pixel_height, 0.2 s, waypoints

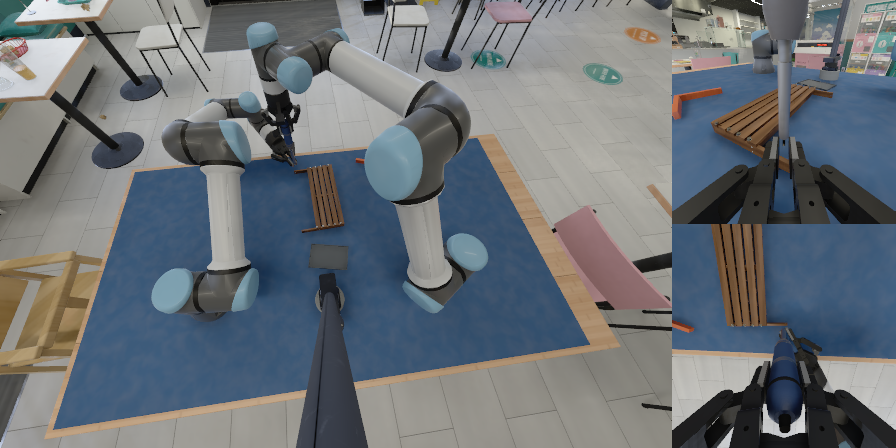R -185 585 669, 0 100 -1, -98 0 -18, 30. L -198 783 688, 63 21 -75, -76 0 -65, 10. Camera 843, 0 90 43, 100 0 0

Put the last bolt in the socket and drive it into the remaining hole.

R286127260500500500470 L291160056501500500497
